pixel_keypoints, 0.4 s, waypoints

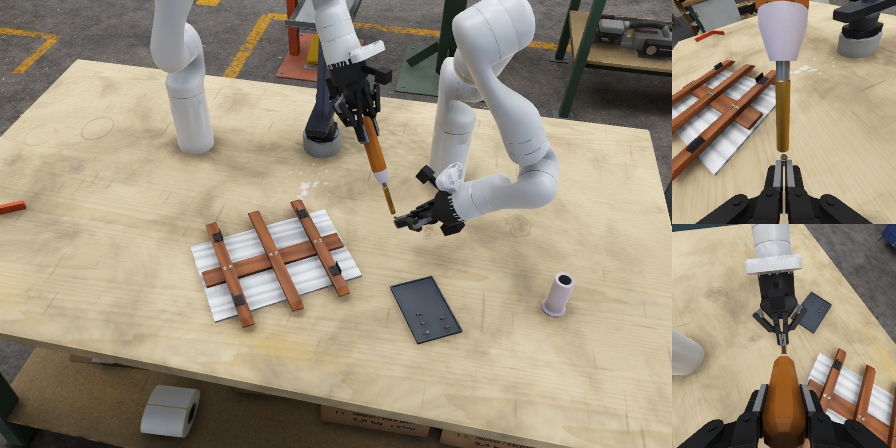R 63 -197 1265, 31 89 33, -61 45 -65, 30. L 150 -8 1321, -70 24 68, 53 -45 71, 2. Camera 1014, 0 -70 -71

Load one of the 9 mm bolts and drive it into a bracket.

R513273500533355492527360508 L614472500569491498567496502
